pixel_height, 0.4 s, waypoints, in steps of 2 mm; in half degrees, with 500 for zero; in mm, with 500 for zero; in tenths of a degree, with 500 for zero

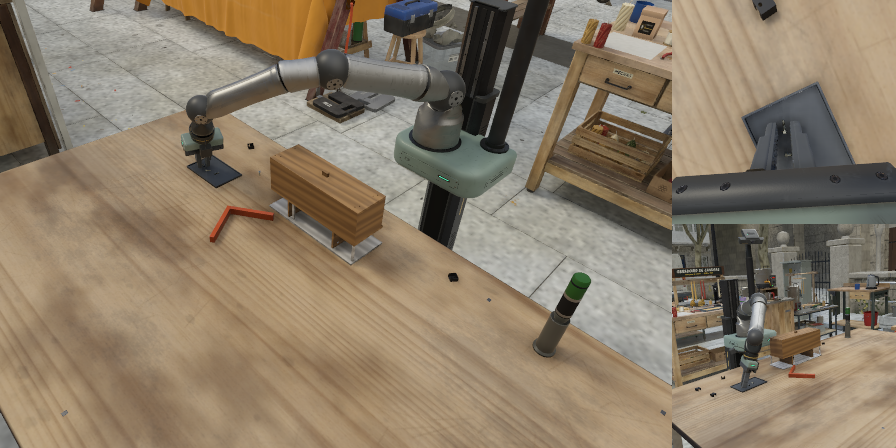R -356 841 1256, -14 95 29, 89 0 45, 14. Base. Camera 1620, 4 65 76, 100 -6 0

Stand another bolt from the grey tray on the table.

R202162388500500500505
